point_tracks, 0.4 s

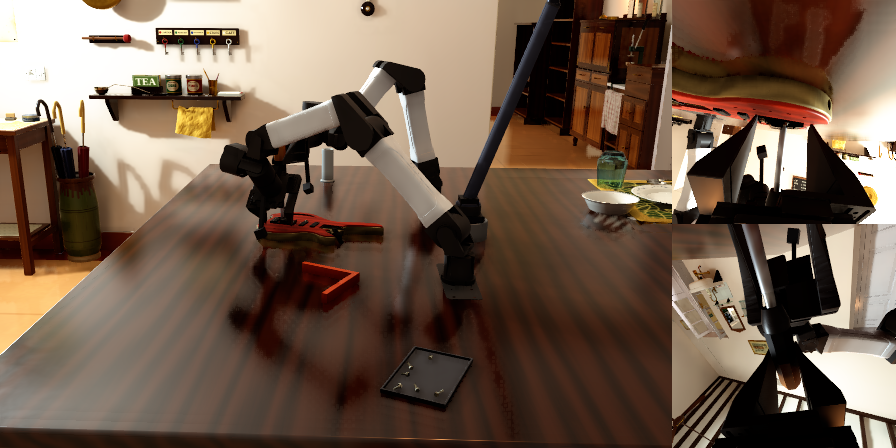R -139 -155 1667, -43 21 -88, 90 8 -42, 27. L -144 -8 1660, 22 43 88, -95 -10 29, 66. Camera 1262, 1 -96 -28
0: (301.8, 154.7, 1.773)
1: (270.7, 160.1, 1.677)
2: (287.3, 161.0, 1.657)
10: (261.3, 197.2, 1.555)
11: (260.7, 218.0, 1.672)
12: (292.9, 221.5, 1.648)

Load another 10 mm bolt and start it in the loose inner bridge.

0: (301.8, 154.6, 1.773)
1: (272.6, 160.2, 1.675)
2: (285.3, 160.9, 1.660)
10: (261.3, 197.2, 1.555)
11: (260.7, 218.0, 1.673)
12: (293.0, 221.5, 1.648)
